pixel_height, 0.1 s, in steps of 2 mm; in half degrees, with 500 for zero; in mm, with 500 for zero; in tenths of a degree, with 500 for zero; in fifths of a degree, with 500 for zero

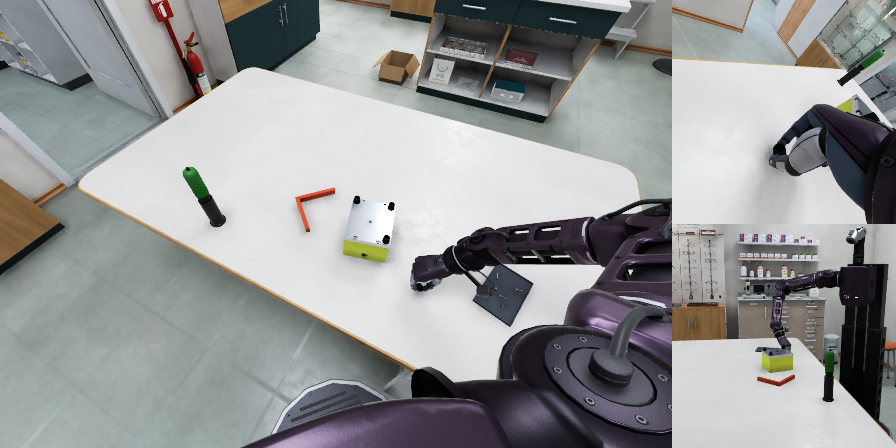R 210 654 277, -1 100 -4, -100 0 6, 5, tips 13 26 105, 13 50 106, 5 38 54, -8 35 48, -18 35 44. Base. Head -18 54. Camera 1434, 0 81 59, 100 0 0

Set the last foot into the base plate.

R419286391465500501495t501508498i501492498m500500500r500500500l500500500 B500500500
